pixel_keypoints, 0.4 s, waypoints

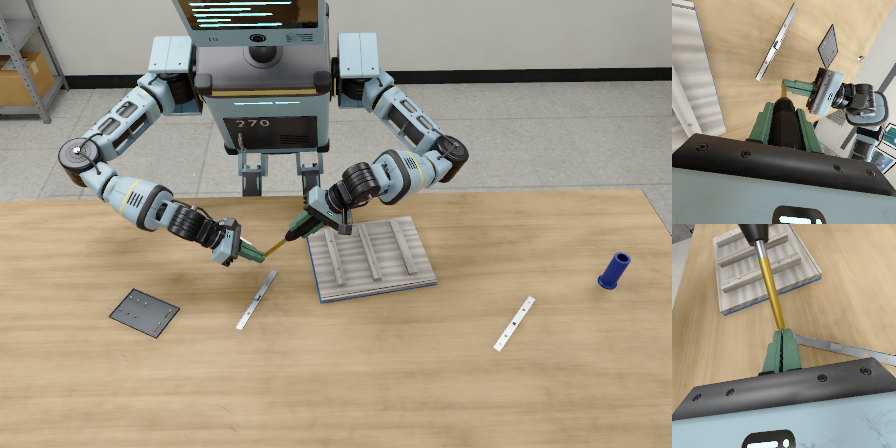R -199 86 1339, 77 42 49, 4 73 -68, 2. L -89 13 1268, -70 51 50, -71 -46 -53, 29. Base. Camera 1871, 0 -68 -73

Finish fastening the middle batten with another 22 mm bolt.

R387512491423543496423548500 L497469499460506504466508495 B500500500
